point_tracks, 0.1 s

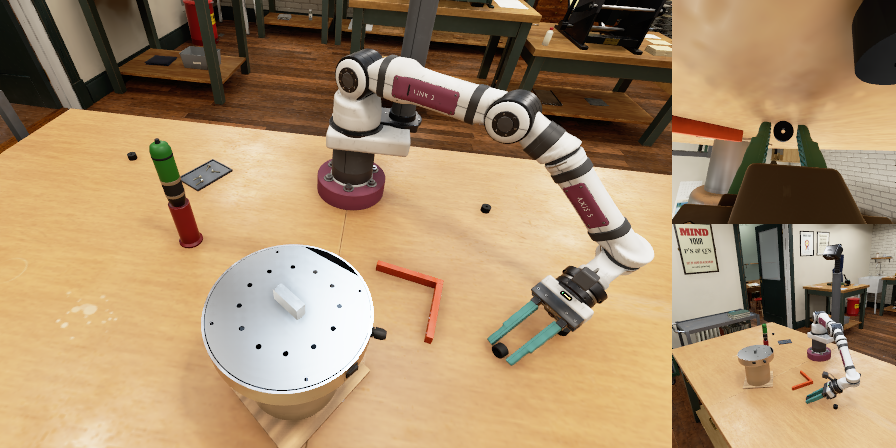R 281 207 581, -74 66 9, 48 62 -62, 29. Camera 552, 5 -72 -69
0: (561.0, 300.9, 0.570)
1: (492.1, 334.9, 0.596)
2: (514.9, 359.7, 0.566)

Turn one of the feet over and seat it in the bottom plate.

0: (561.0, 300.7, 0.569)
1: (490.6, 333.2, 0.598)
2: (516.7, 361.5, 0.563)
